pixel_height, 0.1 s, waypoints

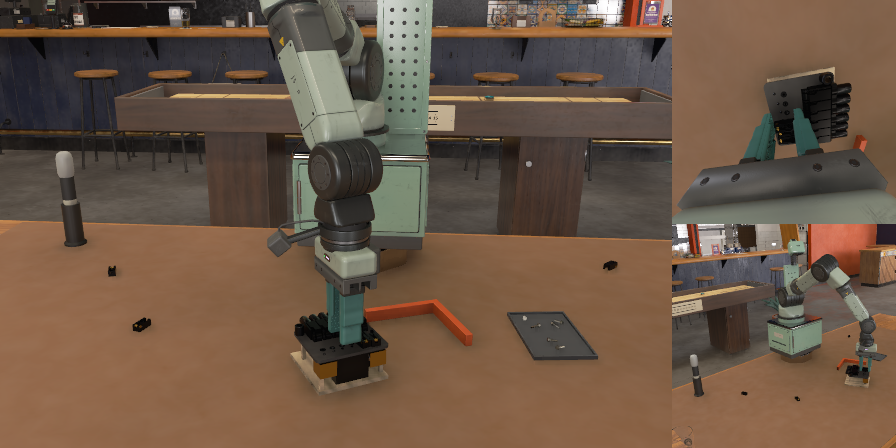R 10 421 803, 0 100 -1, -41 0 91, 28. Camera 502, 0 32 95, 100 0 0

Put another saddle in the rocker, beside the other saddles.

R346334071500500500490
